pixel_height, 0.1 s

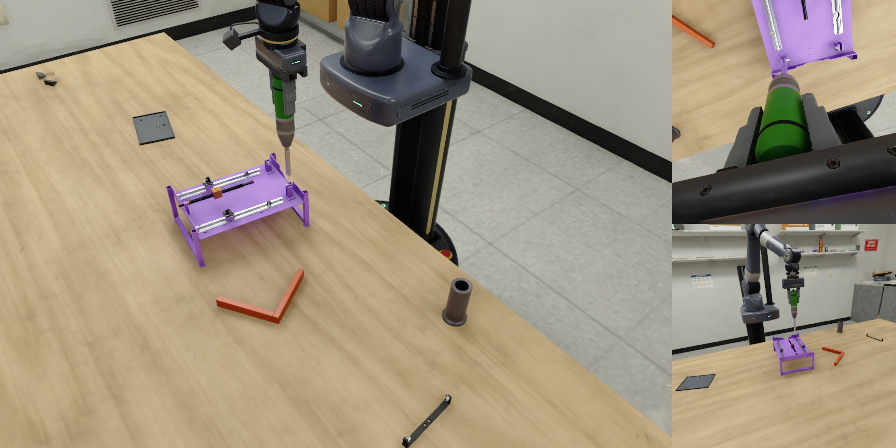R -96 533 931, 0 100 1, -55 0 84, 36. Base. Camera 842, 1 67 74, 100 -1 0

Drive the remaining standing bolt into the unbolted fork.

R283101310500500500464
